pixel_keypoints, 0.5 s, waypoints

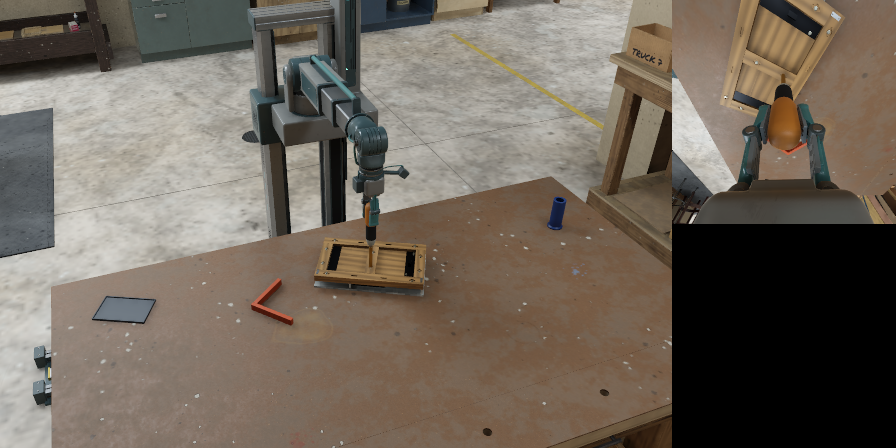R 94 -21 1782, 2 83 55, 34 51 -79, 34. Base. Camera 1209, -2 -83 -56

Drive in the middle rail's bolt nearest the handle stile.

R534432501531486493535492509 B500500500
